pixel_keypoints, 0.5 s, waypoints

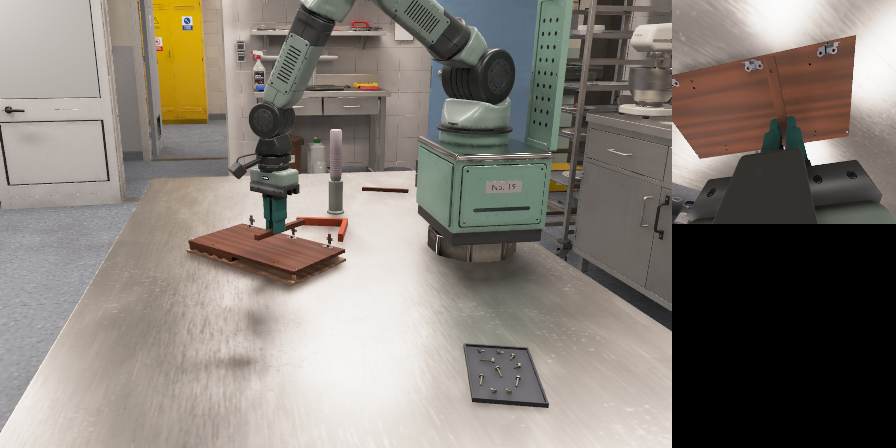R -126 5 1237, 0 96 29, 79 18 -58, 10. Camera 443, 0 -96 -29

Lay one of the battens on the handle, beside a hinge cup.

R454442480452526478459529483
